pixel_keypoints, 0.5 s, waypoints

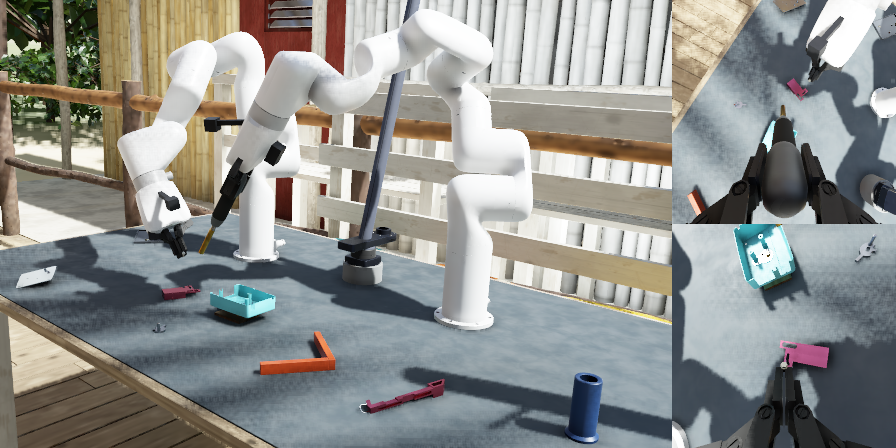R -361 52 1547, 40 91 -6, -82 33 -47, 2. L -200 -82 1345, -46 77 44, 27 -35 90, 35. Camera 518, 4 -97 -22

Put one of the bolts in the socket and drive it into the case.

R326477442352550440347552439 L424363500402434488398439512
